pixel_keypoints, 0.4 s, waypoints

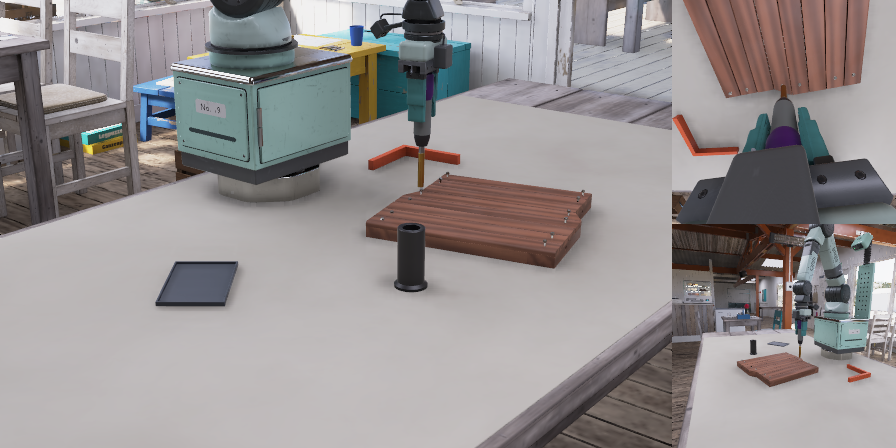R 144 -188 1700, 1 94 34, -46 31 -83, 35. Camera 583, -1 -94 -34

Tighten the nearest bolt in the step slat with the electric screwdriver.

R586225501589327499579336503
